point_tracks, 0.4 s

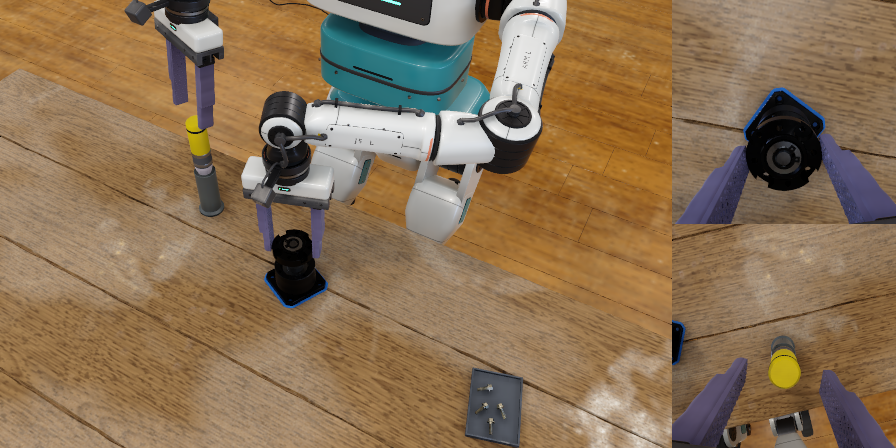R -237 -191 1121, -9 72 68, -62 -58 53, 70. L -70 34 1104, 0 67 74, -98 -14 13, 68. Base. Camera 945, 0 -67 -74
0: (187.8, 41.4, 1.039)
1: (206.0, 120.9, 1.097)
2: (178.0, 94.1, 1.145)
10: (288.3, 191.8, 1.015)
11: (265.9, 239.8, 1.110)
12: (318.5, 247.7, 1.098)
base: (0.000, 0.000, 0.000)

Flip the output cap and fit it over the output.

0: (187.9, 41.3, 1.039)
1: (206.1, 120.8, 1.097)
2: (178.1, 94.0, 1.145)
10: (288.4, 190.8, 1.017)
11: (268.9, 239.3, 1.111)
12: (315.6, 246.3, 1.101)
